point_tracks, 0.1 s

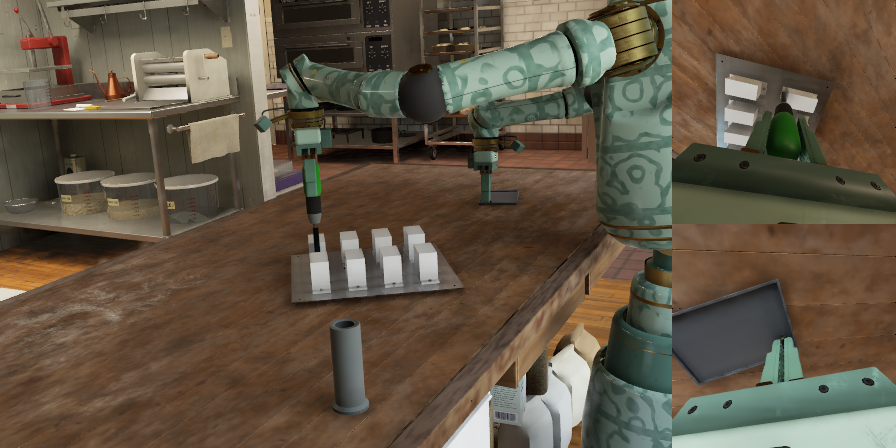R 390 -69 2002, 2 99 12, -33 12 -94, 4. L -48 -70 1491, 7 97 25, -6 -25 97, 34. Base. Camera 476, -7 -97 -25
0: (485.0, 150.4, 1.988)
1: (485.6, 196.3, 2.013)
2: (484.3, 197.1, 1.991)
10: (305.5, 125.2, 1.461)
11: (309.8, 184.2, 1.517)
12: (310.6, 189.8, 1.465)
base: (0.000, 0.000, 0.000)

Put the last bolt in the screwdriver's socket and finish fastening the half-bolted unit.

0: (485.5, 150.6, 1.984)
1: (486.3, 196.2, 2.014)
2: (484.8, 197.5, 1.989)
10: (305.6, 127.7, 1.462)
11: (310.1, 188.4, 1.501)
12: (310.4, 190.5, 1.481)
